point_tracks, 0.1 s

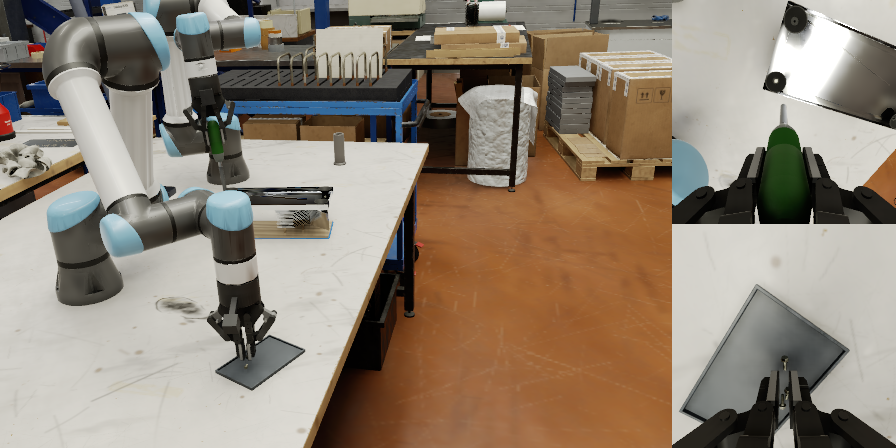R -168 228 1197, 5 92 38, -100 2 6, 8. L -311 -229 1646, 13 94 32, 97 -19 17, 30. Camera 703, -4 -92 -38
0: (238.0, 288.7, 1.151)
1: (252.0, 345.5, 1.196)
2: (237.3, 345.7, 1.198)
10: (204.2, 86.6, 1.608)
11: (223.3, 132.0, 1.651)
12: (203.7, 135.3, 1.642)

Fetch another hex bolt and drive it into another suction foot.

0: (238.0, 292.3, 1.155)
1: (252.3, 348.7, 1.200)
2: (237.0, 348.9, 1.202)
10: (204.2, 86.3, 1.608)
11: (217.4, 132.7, 1.648)
12: (209.6, 134.0, 1.644)
